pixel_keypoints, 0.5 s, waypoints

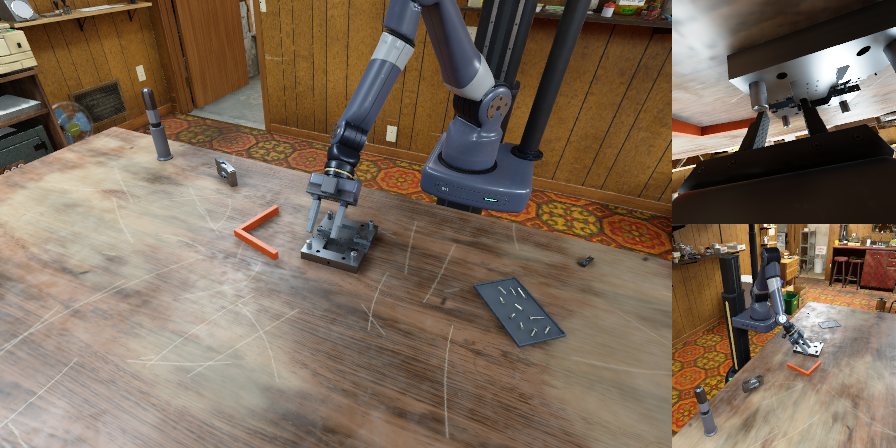R -30 14 857, -27 96 -11, 93 23 -28, 46. Base. Camera 1318, 2 -80 -60

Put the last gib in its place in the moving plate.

R528412459504490465534497473
